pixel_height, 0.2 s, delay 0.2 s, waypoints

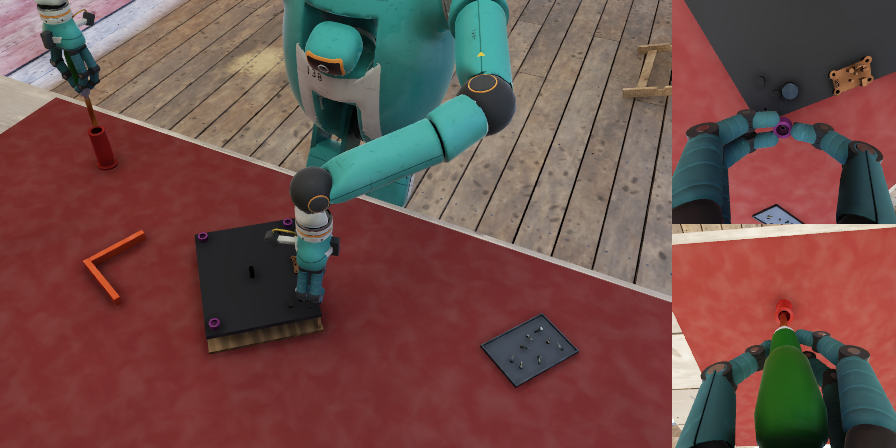R -549 692 1124, 0 100 0, 89 0 -45, 12, tips 0 -16 144, 12 19 146, -12 7 146. L -30 837 679, 0 100 0, 21 0 98, 11, tips 0 15 129, 12 -13 131, -12 -13 131. Base. Camera 918, 0 70 71, 100 -1 0

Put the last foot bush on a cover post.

R078081228500500500488t500520491i500476488m500493497 L309302064500492500489t500498499i500503499m500502500 B500500500
